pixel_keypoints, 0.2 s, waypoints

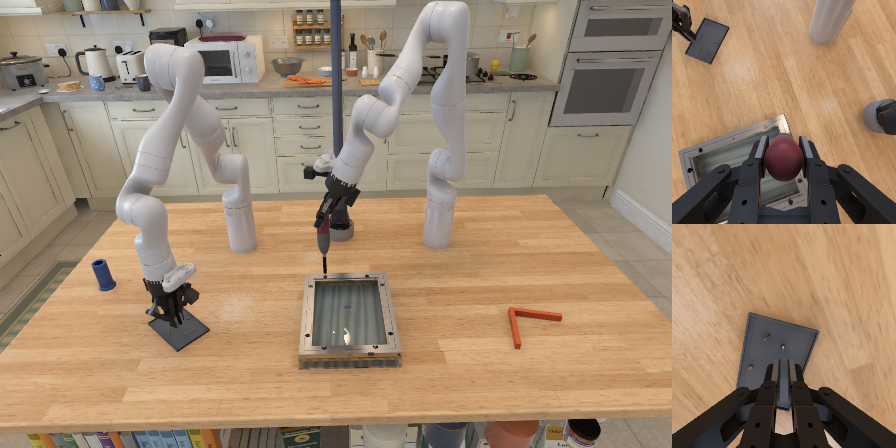R -404 236 1045, 4 86 52, -44 48 -76, 8. L -34 -18 1095, -39 71 59, 32 -49 81, 34. Camera 798, -2 -86 -52

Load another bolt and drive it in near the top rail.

R330585505346634508335647502 L504436499488485487484491512
